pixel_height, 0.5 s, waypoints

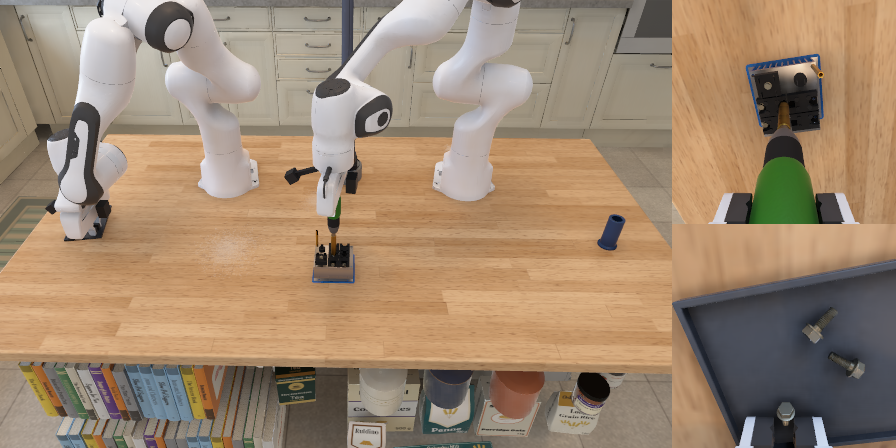R -658 877 1133, 0 100 -1, 3 1 100, 11. L -7 694 981, 0 100 0, 18 0 98, 35. Camera 894, 0 61 79, 100 0 0

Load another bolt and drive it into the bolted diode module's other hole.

R094227016500500500489 L333207190500500500465
